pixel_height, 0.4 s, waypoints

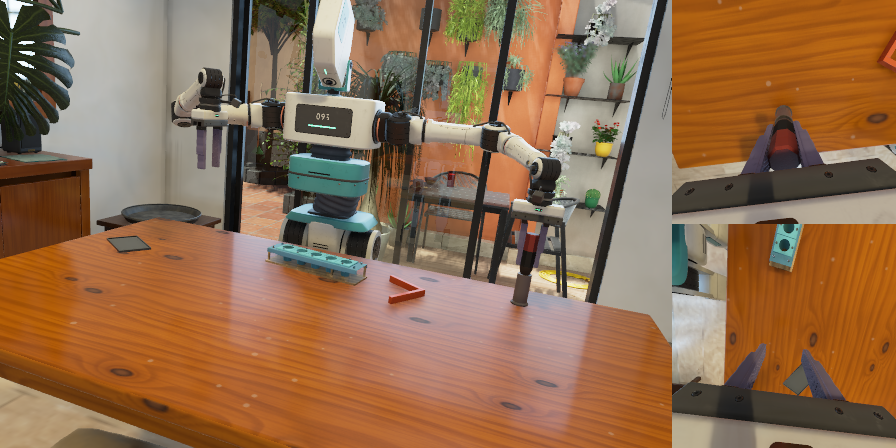R -380 222 1558, 1 100 0, -35 0 -94, 66. L 572 374 1319, 0 100 1, -95 -1 32, 34. Base. Camera 500, 2 23 97, 100 -10 0

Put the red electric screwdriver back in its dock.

R208163279500500500499 L526260127501501498532 B500500500
